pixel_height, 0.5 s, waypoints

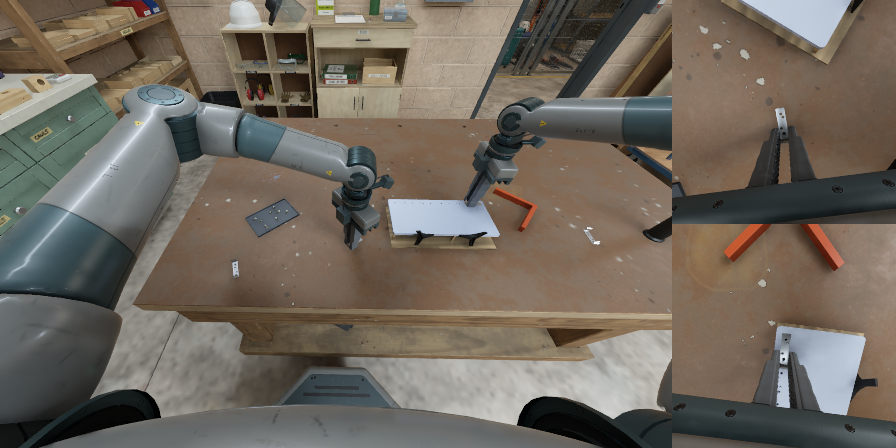R 418 499 508, 1 100 0, -5 0 -100, 13. L 43 542 380, -1 100 0, 58 1 -82, 13. Base. Camera 559, 0 77 64, 100 0 0

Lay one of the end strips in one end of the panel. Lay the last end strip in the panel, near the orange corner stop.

R470200057500500499510 L350241017500500500497
